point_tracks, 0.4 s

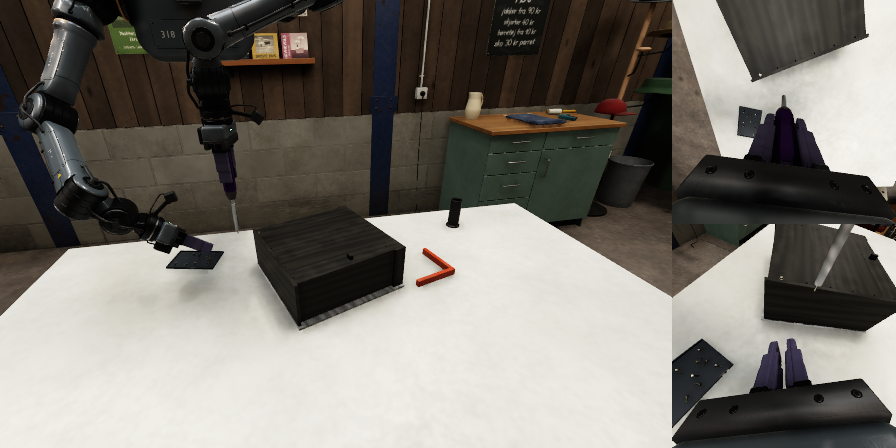R -346 62 868, 73 38 56, 59 6 -81, 11. L -260 -118 788, 2 89 46, -2 46 -89, 27. Base. Camera 581, -2 -89 -46
0: (158.2, 229.4, 0.800)
1: (203.5, 245.6, 0.880)
2: (206.6, 247.0, 0.855)
10: (217.7, 123.1, 0.732)
11: (224.0, 177.5, 0.767)
12: (230.1, 171.1, 0.809)
base: (0.000, 0.000, 0.000)

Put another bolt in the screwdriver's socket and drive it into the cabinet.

0: (157.9, 224.3, 0.821)
1: (197.9, 248.9, 0.892)
2: (203.4, 245.3, 0.874)
10: (241.2, 123.7, 0.753)
11: (247.7, 174.8, 0.800)
12: (249.8, 172.1, 0.817)
